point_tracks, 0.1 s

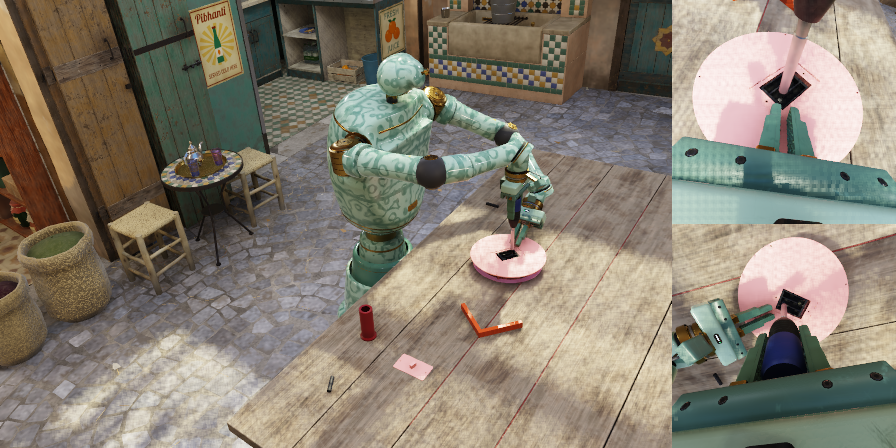R 558 -37 1774, 12 84 54, -63 48 -61, 37. L 595 59 1875, -45 87 -20, -77 -27 58, 10. Base. Camera 1173, -11 -84 -54
0: (515.3, 177.3, 1.709)
1: (517.2, 206.8, 1.791)
2: (509.2, 215.3, 1.756)
10: (528.6, 209.4, 1.899)
11: (510.4, 239.4, 1.884)
12: (518.9, 242.0, 1.866)
base: (0.000, 0.000, 0.000)

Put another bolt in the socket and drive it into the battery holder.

0: (515.3, 175.6, 1.707)
1: (516.0, 206.5, 1.784)
2: (510.3, 212.5, 1.759)
10: (528.5, 208.8, 1.898)
11: (510.2, 238.8, 1.882)
12: (518.8, 241.4, 1.865)
